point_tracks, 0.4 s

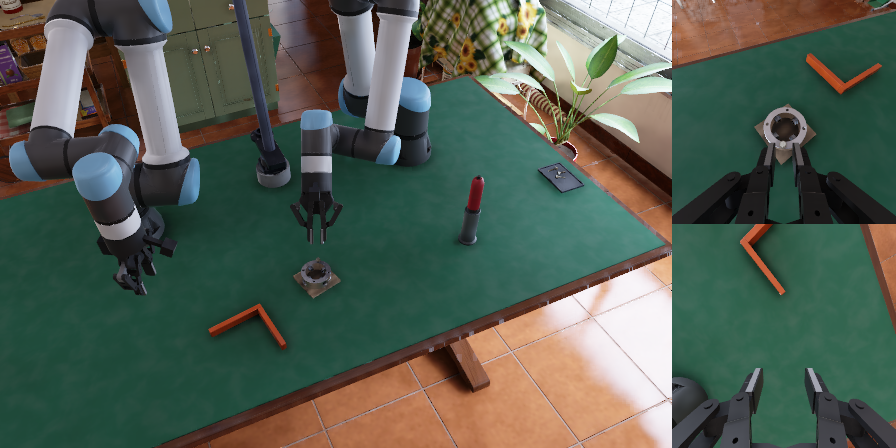R -399 110 1133, 4 71 70, -13 70 -70, 46. L -47 24 1343, 0 100 7, -100 0 3, 19. Camera 1825, -4 -71 -71
0: (124.6, 236.1, 1.048)
1: (148.6, 264.0, 1.156)
2: (136.6, 288.7, 1.110)
10: (315.7, 183.8, 1.334)
11: (308.0, 232.7, 1.343)
12: (323.8, 232.7, 1.342)

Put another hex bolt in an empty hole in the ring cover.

0: (124.6, 236.0, 1.048)
1: (148.6, 264.0, 1.156)
2: (136.6, 288.7, 1.110)
10: (327.4, 177.3, 1.339)
11: (318.1, 225.4, 1.356)
12: (333.7, 226.1, 1.354)
